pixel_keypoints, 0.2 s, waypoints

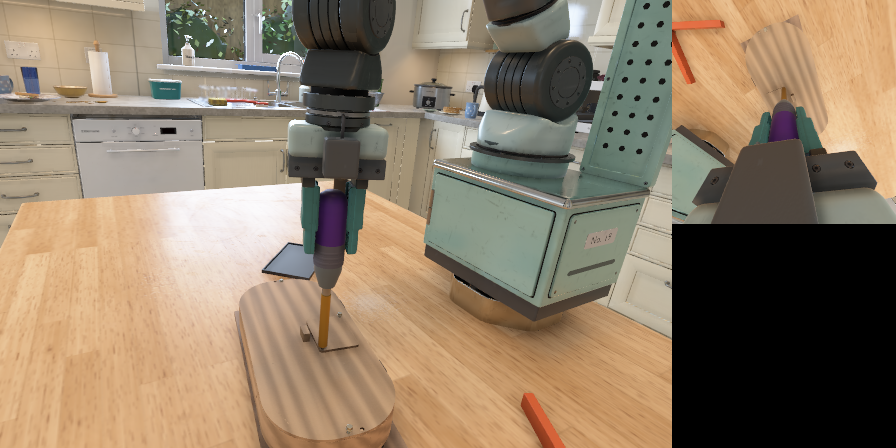R -7 17 444, -7 94 34, -99 -2 -15, 34. Camera 370, 7 -94 -35

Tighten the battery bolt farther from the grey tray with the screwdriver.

R500358503502525497484525508
